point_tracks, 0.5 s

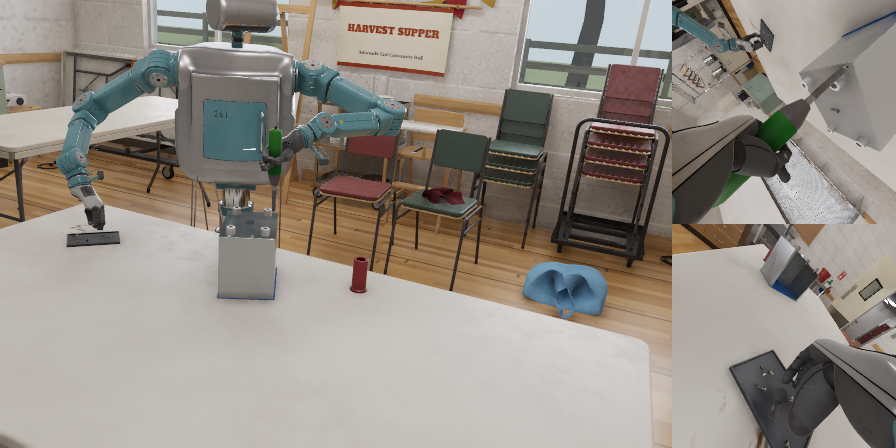R -726 20 1833, -2 96 28, 68 22 -70, 3, tips 18 34 106, 18 60 107, 7 44 74. L -160 -152 1559, -9 50 -86, 98 -9 -15, 0, tips 18 -62 117, 21 -67 124, 5 -38 120. Base. Camera 1459, 7 -94 -33
0: (91.8, 190.9, 1.799)
1: (93.9, 228.6, 1.841)
2: (96.9, 230.3, 1.825)
3: (0.018, 0.034, 0.106)
4: (0.018, 0.060, 0.107)
5: (0.007, 0.044, 0.074)
10: (280.4, 145.6, 1.662)
11: (276.6, 163.5, 1.558)
12: (269.1, 164.3, 1.560)
13: (0.018, -0.062, 0.117)
14: (0.021, -0.067, 0.124)
15: (0.005, -0.038, 0.120)
base: (0.000, 0.000, 0.000)

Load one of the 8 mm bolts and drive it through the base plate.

0: (91.8, 190.8, 1.799)
1: (93.9, 228.6, 1.841)
2: (96.9, 230.3, 1.825)
4: (0.019, 0.060, 0.107)
5: (0.006, 0.044, 0.074)
10: (281.7, 145.1, 1.663)
11: (277.9, 163.0, 1.558)
12: (270.4, 163.8, 1.561)
13: (0.021, -0.077, 0.108)
14: (0.021, -0.051, 0.119)
15: (0.005, -0.034, 0.117)
